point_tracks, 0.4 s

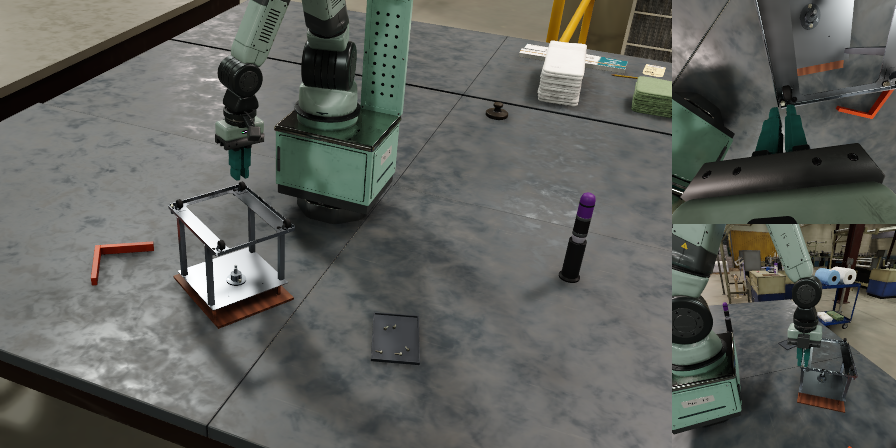R -213 -114 1704, -7 85 51, -81 26 -53, 10. Camera 1026, 4 -85 -53
0: (238.9, 121.1, 1.642)
1: (244.6, 169.7, 1.712)
2: (232.6, 172.7, 1.696)

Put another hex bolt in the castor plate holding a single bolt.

0: (258.4, 119.3, 1.593)
1: (260.9, 168.8, 1.665)
2: (249.3, 172.0, 1.647)
